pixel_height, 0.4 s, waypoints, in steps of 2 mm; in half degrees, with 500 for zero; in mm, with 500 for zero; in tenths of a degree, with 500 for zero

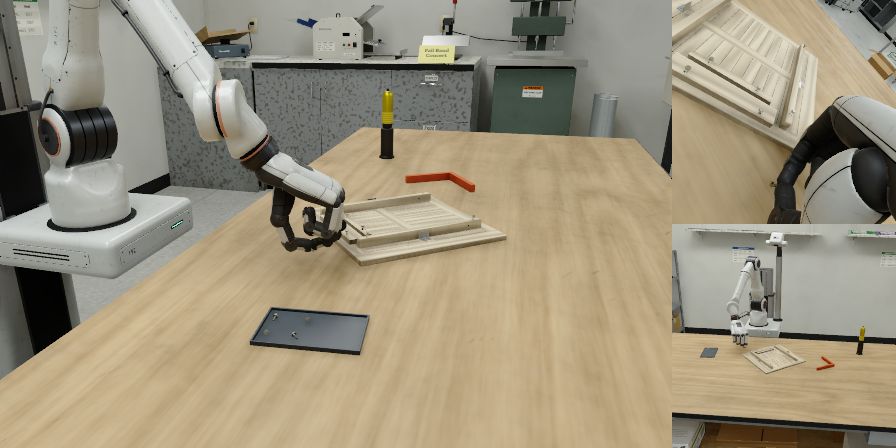R -48 385 912, 0 100 0, 97 -1 23, 0, tips 24 59 154, 27 74 155, 9 63 94, -14 59 83, -30 58 75. Base. Camera 1167, 0 34 94, 100 1 0

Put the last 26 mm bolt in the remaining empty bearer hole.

R308257387500499501501t500502499i500499500m500499500r500500500l500500500 B500500500
